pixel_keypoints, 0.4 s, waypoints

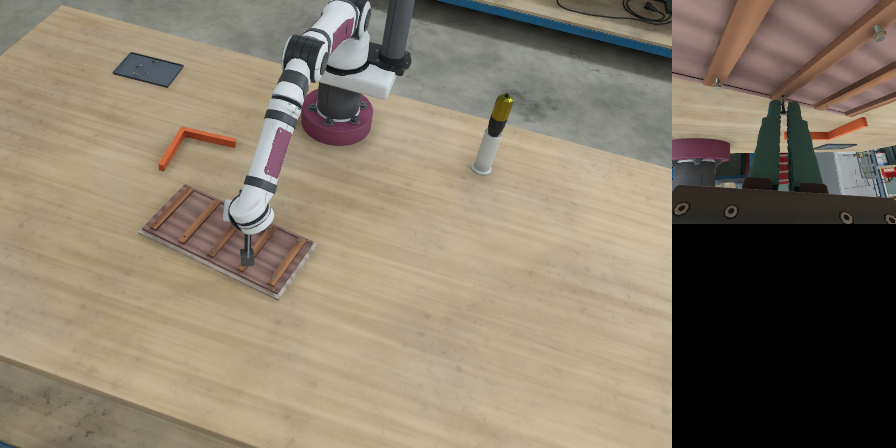R -188 -22 1300, -21 -1 98, -97 -10 -21, 6. Camera 1781, 9 -66 -75

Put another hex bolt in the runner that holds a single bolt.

R409484502410485502400483503
